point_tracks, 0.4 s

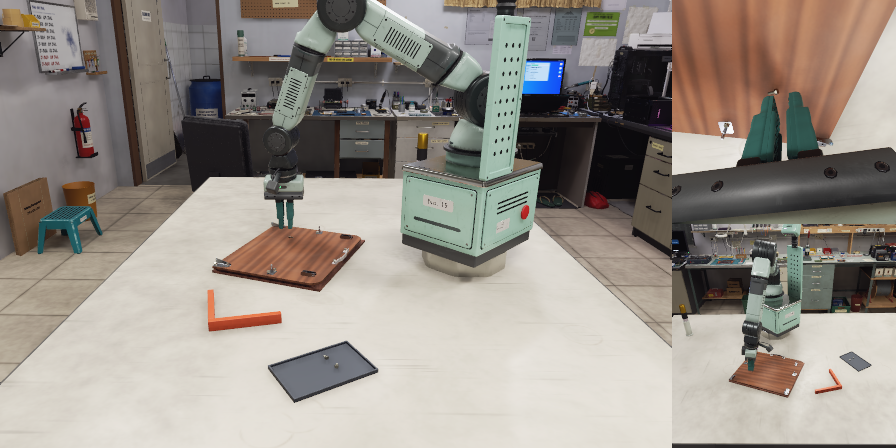R -128 -4 1310, 0 90 44, -100 0 1, 12. Camera 487, 1 -94 -33
0: (282.7, 177.6, 1.257)
1: (291.2, 221.6, 1.309)
2: (278.7, 221.5, 1.310)

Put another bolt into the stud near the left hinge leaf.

0: (281.2, 176.6, 1.253)
1: (291.5, 220.6, 1.305)
2: (280.0, 219.3, 1.314)
